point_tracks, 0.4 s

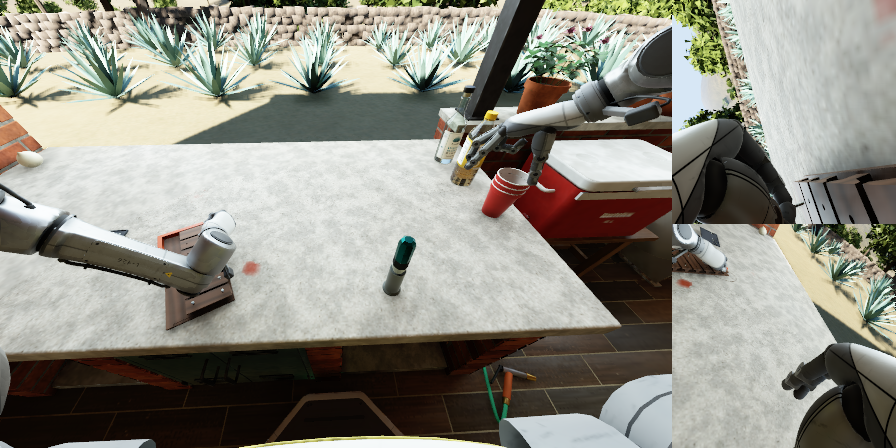R 357 -114 486, 0 70 72, -79 -44 42, 104, tips 9 -10 133, 26 112 135, 7 112 136, -11 43 71. L -392 18 685, -83 8 55, -38 65 -66, 0, tips 19 -45 122, 20 -56 123, 6 -47 75, -11 -44 67. Base. Camera 551, 0 -69 -72
0: (534.7, 112.1, 0.400)
1: (532.6, 180.4, 0.460)
2: (469.5, 161.2, 0.512)
3: (0.009, -0.010, 0.133)
4: (0.026, 0.112, 0.135)
5: (0.007, 0.112, 0.136)
6: (-0.011, 0.043, 0.071)
10: (229.3, 226.2, 0.619)
11: (204.5, 231.2, 0.678)
12: (209.4, 226.8, 0.692)
13: (0.019, -0.045, 0.122)
14: (0.020, -0.056, 0.123)
15: (0.006, -0.047, 0.075)
16: (-0.011, -0.044, 0.067)
base: (0.000, 0.000, 0.000)

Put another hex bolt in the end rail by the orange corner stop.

0: (534.6, 112.2, 0.400)
1: (532.5, 180.4, 0.460)
2: (469.6, 161.2, 0.513)
3: (0.009, -0.010, 0.134)
6: (-0.011, 0.043, 0.070)
10: (231.7, 229.5, 0.625)
11: (205.3, 231.7, 0.681)
12: (210.6, 227.7, 0.695)
13: (0.018, -0.046, 0.121)
14: (0.020, -0.055, 0.122)
15: (0.006, -0.048, 0.076)
16: (-0.011, -0.044, 0.066)
